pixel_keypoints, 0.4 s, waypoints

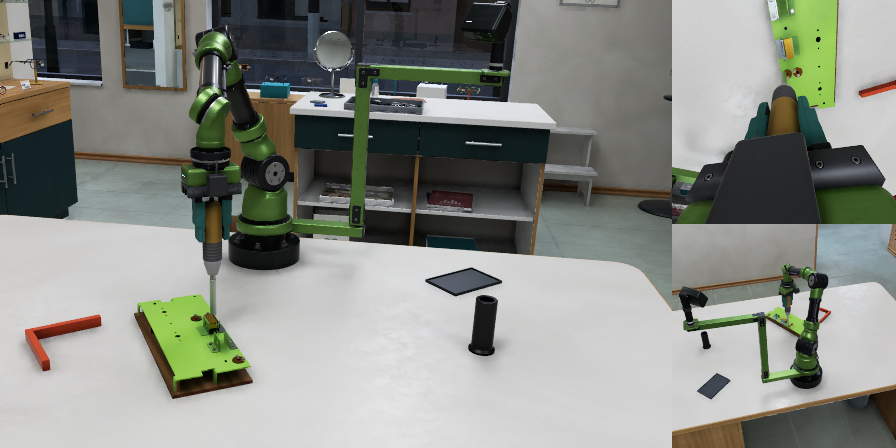R -221 16 1281, -3 96 29, -90 10 -42, 34. Camera 612, 4 -95 -31

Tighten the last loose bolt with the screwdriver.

R375416501382513495370515506
